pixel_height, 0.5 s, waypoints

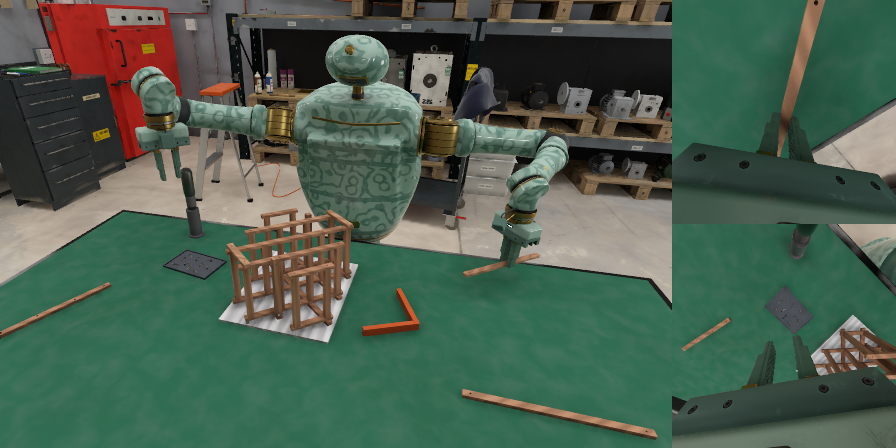R -415 356 931, 0 100 0, 82 0 57, 25. L 455 545 845, 0 100 0, -39 0 92, 13. Base. Camera 628, 1 47 88, 100 -2 0

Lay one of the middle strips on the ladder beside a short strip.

R169173272 L507259083500500500487 B499505481
